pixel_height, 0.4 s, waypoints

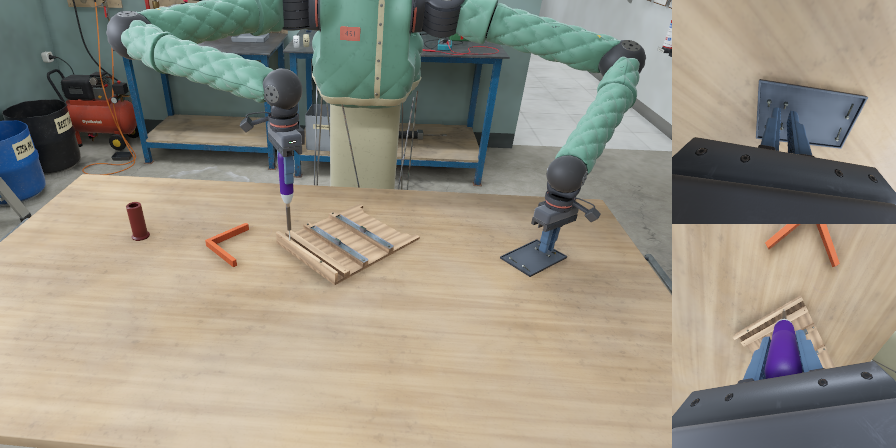R -119 536 1089, -1 100 0, -41 0 91, 33. L 550 732 1073, 0 100 0, -87 0 -49, 11. Base. Camera 760, 0 53 85, 100 0 0

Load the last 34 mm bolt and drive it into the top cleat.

R285176220500500500467 L546245029500500500500 B500500500
